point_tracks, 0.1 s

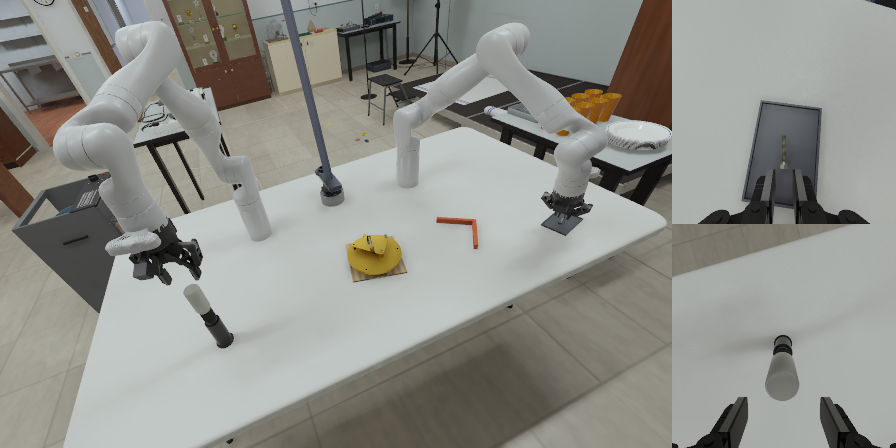R -349 113 694, 13 77 63, -98 17 0, 60. L 722 -35 983, 43 49 76, 69 37 -62, 15. Camera 749, -14 -77 -63
0: (152.3, 233.5, 0.619)
1: (196.9, 270.3, 0.694)
2: (161.7, 276.5, 0.694)
10: (567.7, 190.4, 0.891)
11: (568.5, 213.8, 0.972)
12: (555.9, 210.0, 0.994)

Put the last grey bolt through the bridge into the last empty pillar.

0: (152.3, 233.5, 0.619)
1: (196.8, 270.3, 0.694)
2: (161.7, 276.5, 0.694)
10: (565.2, 196.2, 0.902)
11: (567.3, 216.8, 0.984)
12: (555.0, 212.9, 1.005)
